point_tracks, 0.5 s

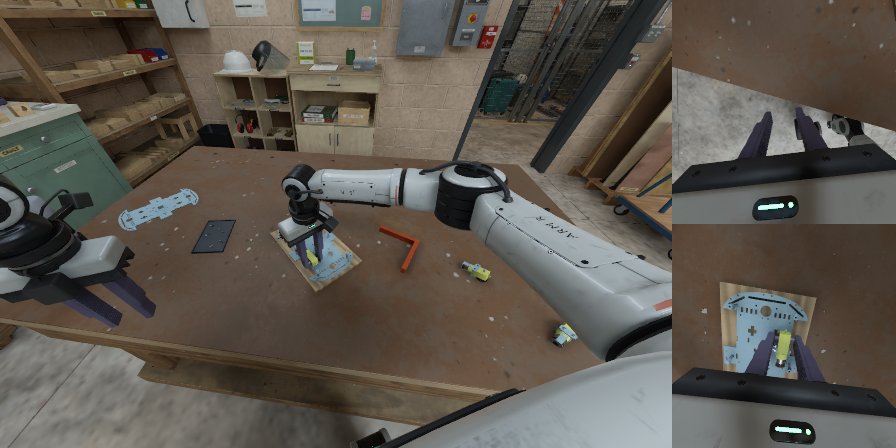R -68 100 642, 2 71 70, -79 44 -43, 36. L -373 163 407, 0 73 69, 95 -21 22, 44. Base. Head -18 43. Camera 540, 0 -73 -68
0: (306.7, 228.8, 0.557)
1: (319.1, 253.0, 0.654)
2: (302.9, 263.0, 0.629)
10: (77.7, 275.1, 0.325)
11: (150.0, 307.4, 0.414)
12: (109.3, 317.9, 0.400)
base: (0.000, 0.000, 0.000)
head: (-0.314, 0.750)

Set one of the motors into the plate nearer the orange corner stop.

0: (308.9, 228.7, 0.562)
1: (314.5, 256.7, 0.649)
2: (308.7, 260.1, 0.640)
10: (77.8, 274.8, 0.325)
11: (150.1, 307.2, 0.414)
12: (109.4, 317.7, 0.400)
head: (-0.313, 0.750)
